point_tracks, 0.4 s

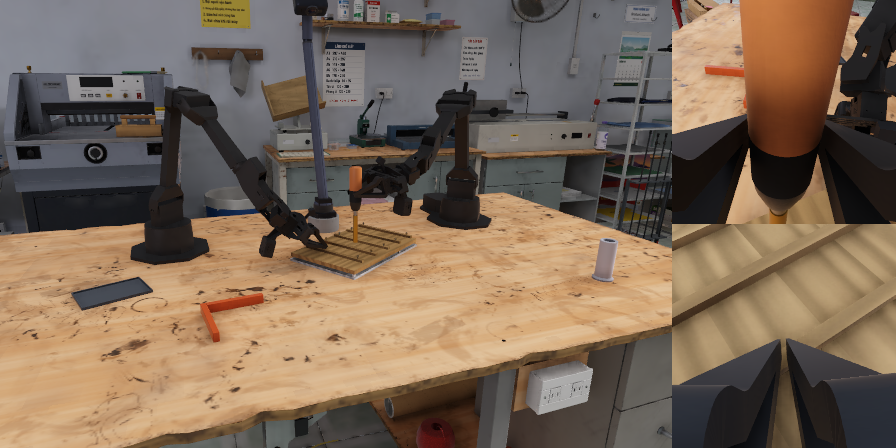R -35 57 1279, 69 57 45, 36 28 -89, 3. L 47 -73 1174, -84 42 -34, -46 -26 85, 30. Camera 1230, 1 -96 -29
0: (288.4, 218.8, 1.224)
1: (320.2, 243.5, 1.289)
2: (323.1, 246.2, 1.269)
10: (394.3, 173.7, 1.214)
11: (349.4, 190.6, 1.195)
12: (359.7, 194.8, 1.153)

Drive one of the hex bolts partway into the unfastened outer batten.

0: (288.5, 218.7, 1.224)
1: (320.3, 243.4, 1.289)
2: (323.2, 246.1, 1.269)
10: (394.4, 173.7, 1.214)
11: (350.4, 190.9, 1.191)
12: (358.6, 194.3, 1.157)
